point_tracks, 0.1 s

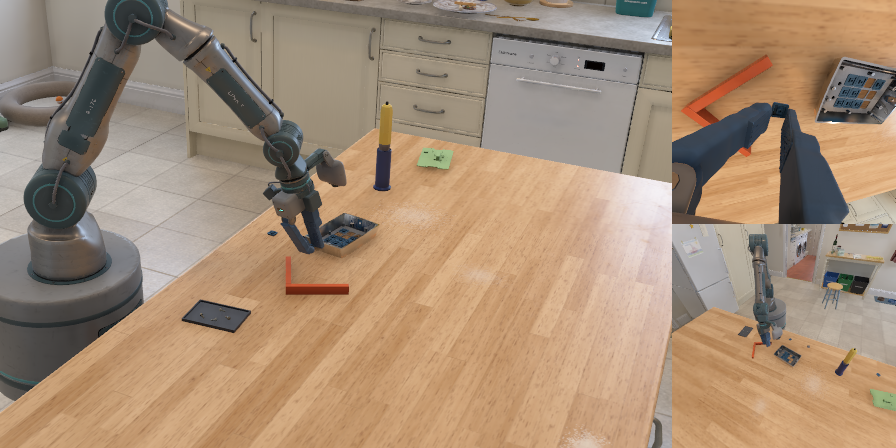R -45 42 1842, 25 82 51, 64 -53 55, 17. Base. Camera 914, 3 -90 -44
0: (299.4, 195.8, 1.780)
1: (308.5, 246.9, 1.832)
2: (319.8, 237.5, 1.852)
base: (0.000, 0.000, 0.000)

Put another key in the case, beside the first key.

0: (313.5, 188.5, 1.822)
1: (322.7, 238.2, 1.876)
2: (332.9, 229.1, 1.896)
